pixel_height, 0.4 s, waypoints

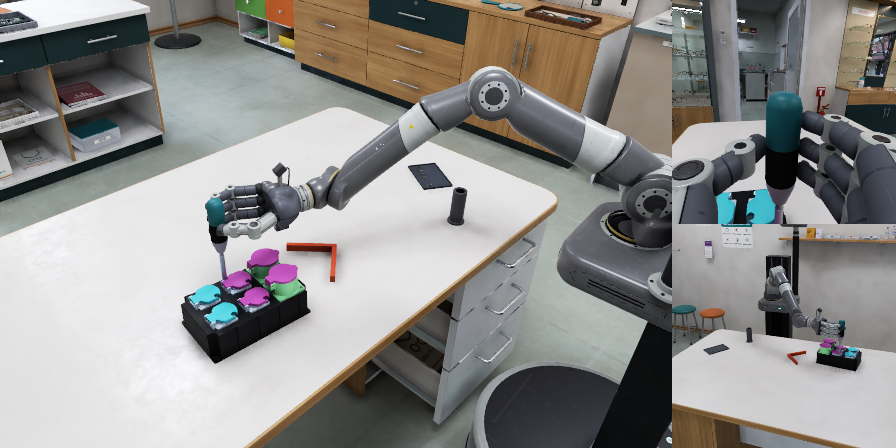R -233 678 980, -87 0 -50, -50 0 87, 30, tips 0 -29 175, 30 24 178, 0 24 178, -30 24 178. Base. Camera 915, 1 57 82, 100 -1 0

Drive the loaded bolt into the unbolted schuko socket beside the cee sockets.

R221221237500500500485t500524491i500486495m500486495r500487496 B500500500
